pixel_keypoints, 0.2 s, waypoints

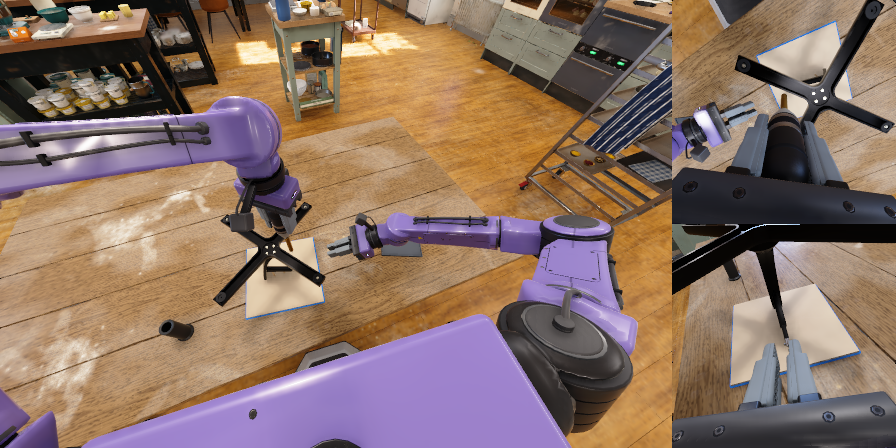R -11 82 691, -89 32 32, -9 -83 56, 13. L -112 -3 459, 0 54 84, -94 -29 19, 34. Base. Camera 747, 0 -56 -83

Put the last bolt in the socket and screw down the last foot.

R532521500496545500495531500 L386463434409519442416525453
